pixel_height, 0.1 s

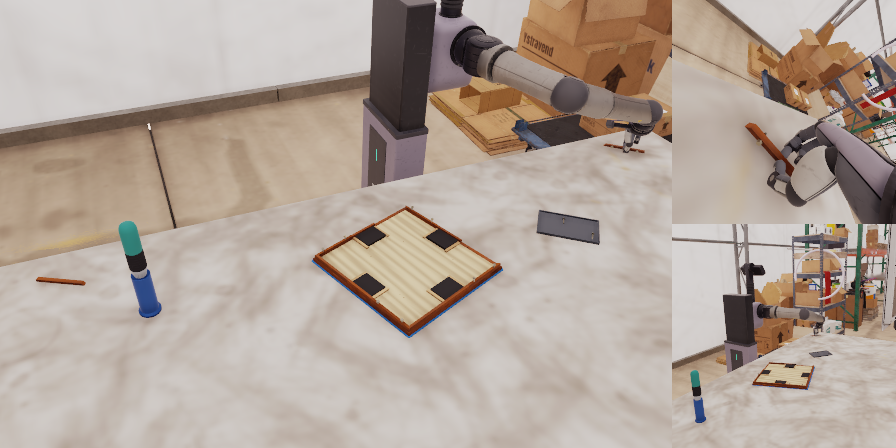R 865 907 1532, 0 100 1, 39 -1 92, 0, tips 15 31 89, 15 48 91, 6 38 53, -8 36 47. Base. Camera 914, 0 61 79, 100 0 0

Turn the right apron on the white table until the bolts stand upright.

R622148008500479500501t500504499i501494497m500499501r500499501 B500500500
